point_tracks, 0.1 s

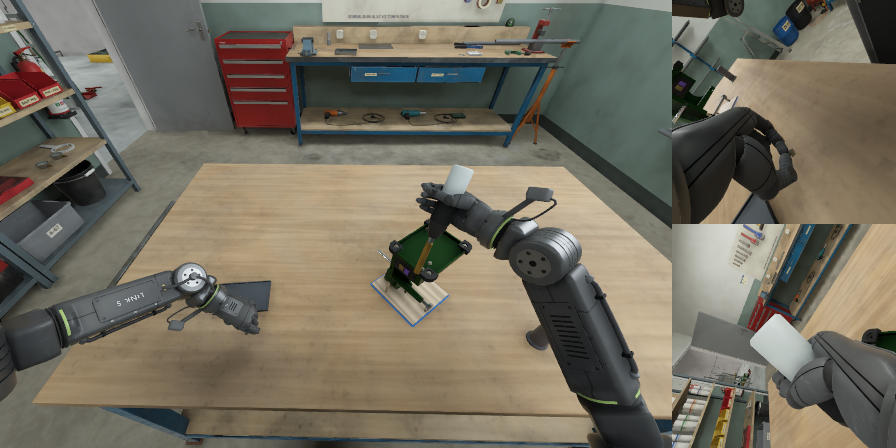R 166 -63 485, -92 -36 16, 29 -35 89, 0, tips 14 43 99, 17 45 104, 4 35 100, -10 41 103, -24 56 92. L -218 266 657, 8 69 72, -97 -13 23, 0, tips 15 -34 89, 16 -46 91, 5 -37 54, -9 -36 48, -18 -35 44. Base. Camera 670, 0 -72 -69
0: (491.5, 211.6, 0.466)
1: (425.4, 190.2, 0.476)
2: (425.2, 187.6, 0.494)
3: (0.014, 0.043, 0.099)
4: (0.017, 0.045, 0.104)
5: (0.004, 0.035, 0.100)
6: (-0.010, 0.041, 0.103)
7: (-0.024, 0.056, 0.092)
10: (230.4, 307.2, 0.571)
11: (244.2, 328.5, 0.660)
12: (251.4, 330.3, 0.655)
13: (0.015, -0.034, 0.089)
14: (0.016, -0.046, 0.091)
15: (0.005, -0.037, 0.054)
16: (-0.009, -0.036, 0.048)
17: (-0.018, -0.035, 0.044)
base: (0.000, 0.000, 0.000)

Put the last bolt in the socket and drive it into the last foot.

0: (465.0, 226.1, 0.464)
1: (401.6, 199.4, 0.469)
2: (401.4, 197.9, 0.488)
3: (0.023, 0.069, 0.080)
4: (0.016, 0.017, 0.087)
5: (0.004, 0.034, 0.099)
6: (-0.010, 0.039, 0.102)
10: (225.0, 310.4, 0.563)
11: (244.8, 329.1, 0.655)
12: (252.1, 329.6, 0.650)
13: (0.015, -0.037, 0.088)
14: (0.017, -0.043, 0.090)
17: (-0.018, -0.034, 0.043)
